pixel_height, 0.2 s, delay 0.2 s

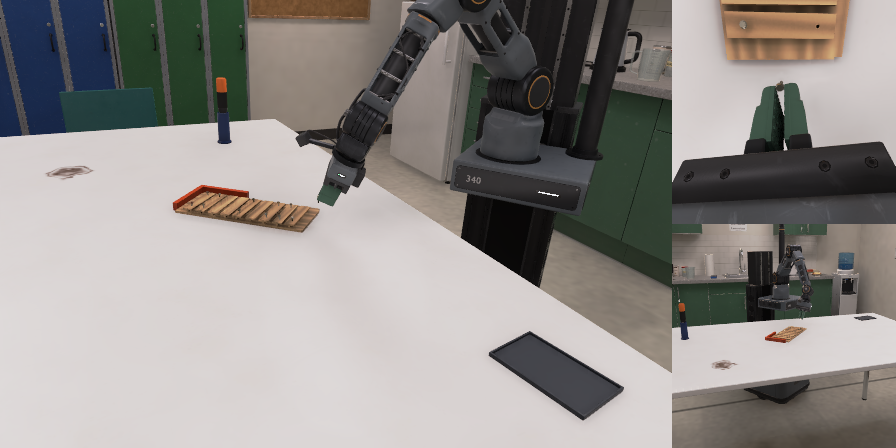R -4 398 1030, -37 91 20, 11 -17 98, 6. Base. Camera 469, 1 41 91, 100 -3 0

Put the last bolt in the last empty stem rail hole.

R312188072482544500494 B500500500
